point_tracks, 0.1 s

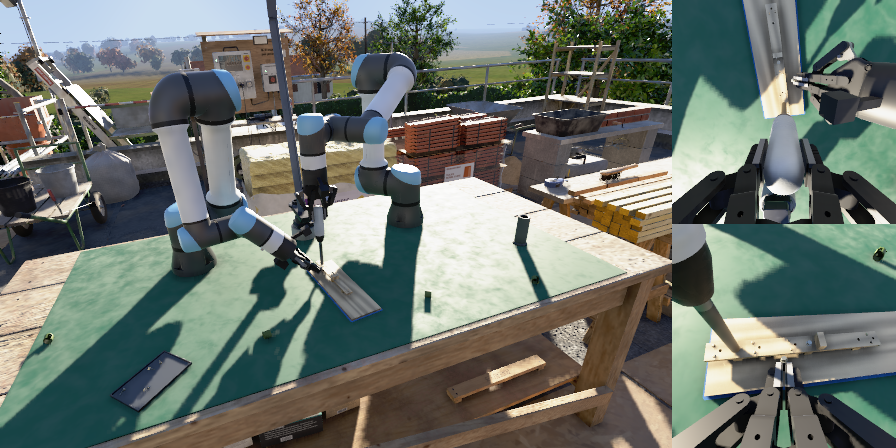R -69 137 1183, 72 54 44, 34 28 -90, 2. L -56 -35 1173, 6 91 42, -94 19 -29, 32. Camera 676, -5 -90 -43
0: (283.5, 247.1, 1.130)
1: (312.2, 265.2, 1.193)
2: (314.2, 267.9, 1.173)
10: (313.8, 174.9, 1.123)
11: (308.9, 213.4, 1.166)
12: (324.8, 210.3, 1.181)

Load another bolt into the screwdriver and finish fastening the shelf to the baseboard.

0: (285.6, 250.4, 1.137)
1: (314.3, 268.1, 1.199)
2: (316.2, 270.5, 1.181)
10: (314.1, 176.1, 1.125)
11: (310.7, 214.2, 1.169)
12: (323.5, 211.8, 1.181)
